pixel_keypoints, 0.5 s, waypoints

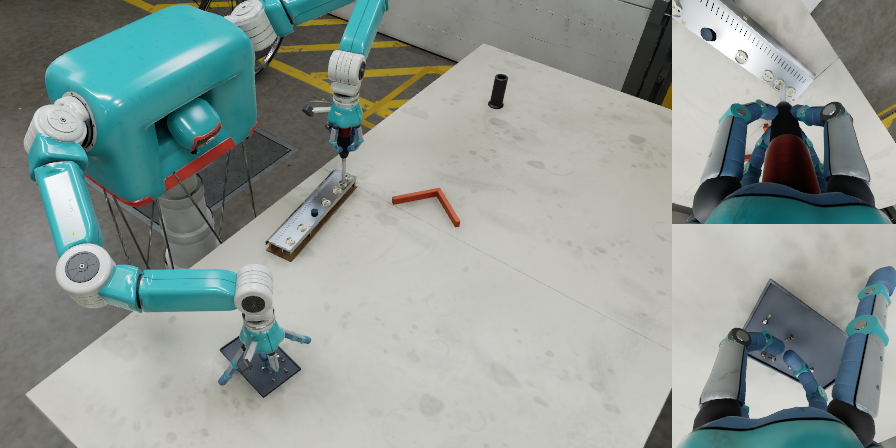R -138 277 1246, 3 75 66, -52 -55 66, 4, tips 0 -9 112, 94 0 110, 0 8 111, -93 0 111. L 21 -193 1527, -1 71 71, -78 -45 43, 22, tips 0 19 121, 18 0 120, 0 -17 120, -18 0 121. Base. Camera 1091, 0 -71 -70

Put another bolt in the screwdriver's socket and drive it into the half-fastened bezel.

R424647500434713498427697502t500500500i502500498m500500500r497500497 L509321499504379497512386501t500479487i470505479m503525483r529505480 B500500500
